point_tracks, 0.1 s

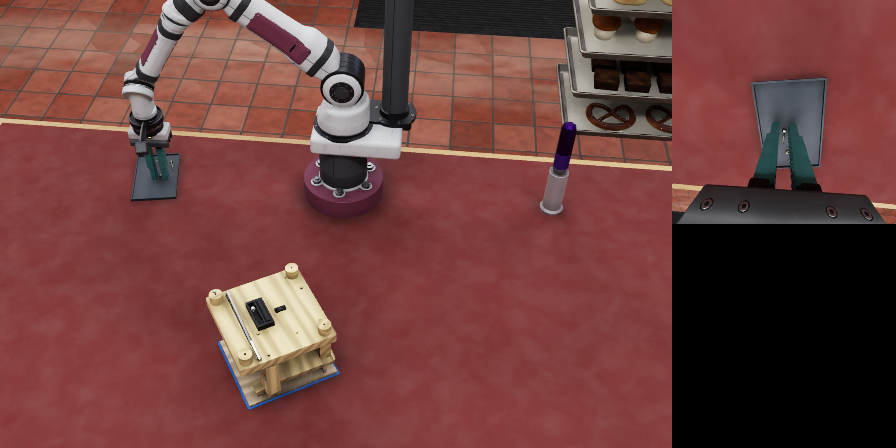R -386 -110 1844, 1 66 75, -100 -5 6, 12. Camera 1224, -1 -71 -70
0: (149.0, 132.3, 1.754)
1: (165.9, 173.3, 1.843)
2: (151.6, 172.6, 1.845)

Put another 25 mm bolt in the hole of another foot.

0: (148.9, 132.3, 1.755)
1: (165.8, 173.3, 1.844)
2: (151.4, 172.6, 1.846)
